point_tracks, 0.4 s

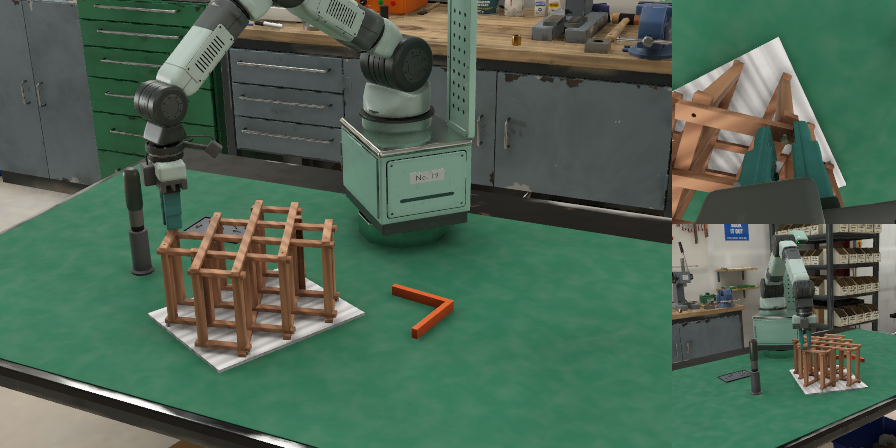R -303 -7 1830, 3 92 39, -37 -35 86, 17. Camera 896, -3 -92 -40
0: (165.3, 157.6, 1.784)
1: (173.6, 222.6, 1.814)
2: (169.0, 215.7, 1.846)

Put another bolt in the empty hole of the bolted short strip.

0: (161.9, 145.3, 1.792)
1: (174.6, 209.9, 1.822)
2: (170.9, 202.3, 1.858)
